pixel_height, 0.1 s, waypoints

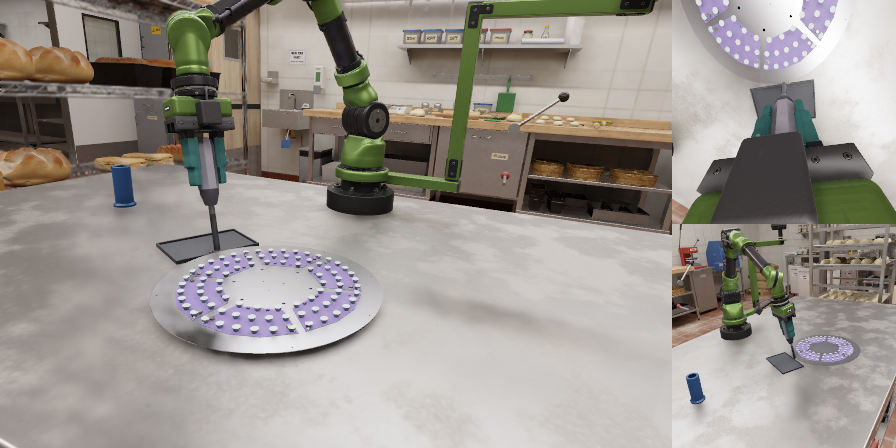R -202 134 637, 14 98 -16, -73 -1 -68, 30. Camera 263, 2 30 95, 100 -5 0

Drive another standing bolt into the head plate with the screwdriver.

R208177128501500499470
